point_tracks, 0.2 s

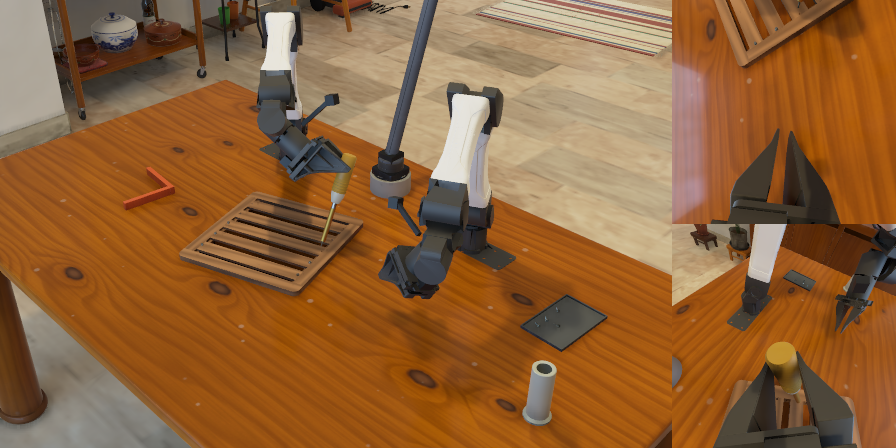R 24 -122 1745, 73 69 -3, -23 20 -95, 31. L 97 97 1611, -48 60 64, 83 8 55, 13. Camera 1026, -2 -84 -54
0: (304.9, 126.1, 1.749)
1: (348.8, 163.4, 1.769)
2: (343.5, 166.7, 1.721)
10: (418.4, 236.6, 1.534)
11: (391.4, 273.2, 1.620)
12: (377.8, 272.3, 1.601)

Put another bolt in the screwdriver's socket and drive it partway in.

0: (305.2, 129.9, 1.755)
1: (348.3, 167.5, 1.770)
2: (343.9, 170.2, 1.731)
10: (435.6, 243.2, 1.517)
11: (410.0, 284.1, 1.598)
12: (396.8, 284.1, 1.580)
